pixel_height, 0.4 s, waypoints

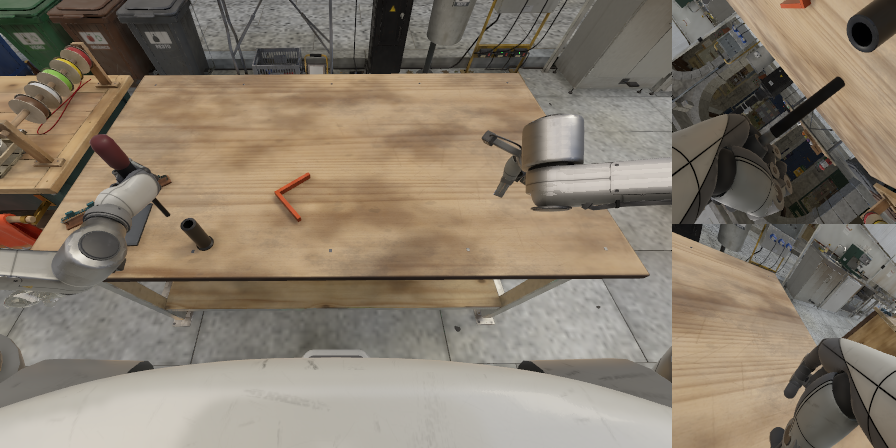R 399 499 418, -1 100 0, 70 1 71, 21, tips 15 25 122, 17 77 123, 7 47 80, -11 44 71. L -457 428 399, -71 6 70, -70 -11 -70, 0, tips 23 -67 113, 22 -45 68, 6 -43 69, -11 -41 63. Base. Head 0 58. Camera 690, 0 85 53, 100 0 0

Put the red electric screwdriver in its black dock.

R502183192500500499499t500500500i500500500m500500499r500500500 L120171260500500499500t501495497i500497496m500494497r499493496 B500494498
